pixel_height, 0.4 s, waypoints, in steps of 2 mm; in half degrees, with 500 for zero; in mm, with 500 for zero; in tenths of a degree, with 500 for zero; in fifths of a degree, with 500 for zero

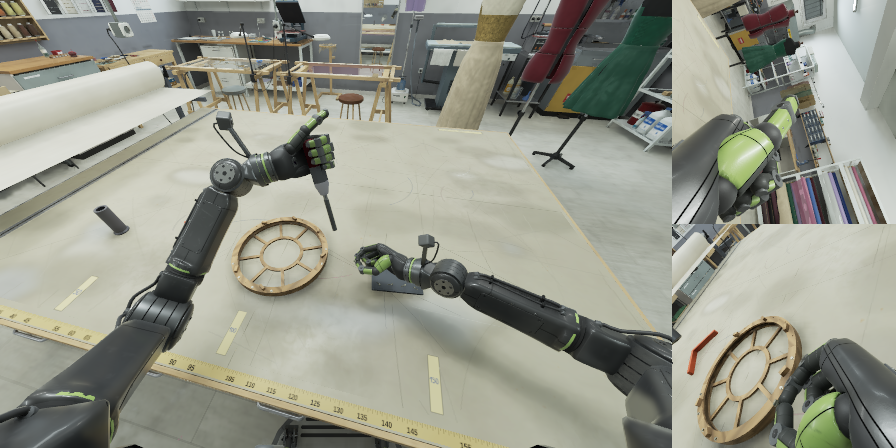R 46 491 338, -94 32 -11, -4 22 97, 0, tips 18 41 105, 19 53 107, 7 45 63, -10 43 56, -22 41 51. L 3 190 406, 87 -34 -37, -44 -16 -89, 0, tips 65 -95 79, 23 -33 65, 5 -31 65, -11 -31 66, -29 -45 76. Base. Head 0 45. Camera 1365, 0 71 70, 100 0 0

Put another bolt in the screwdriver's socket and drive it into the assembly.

R341265439497539522501t501505497i501494497m500500500r500499500l500500500 L337141588500500500500t499499500i500497496m500496494r500497495l500500498 B500500500
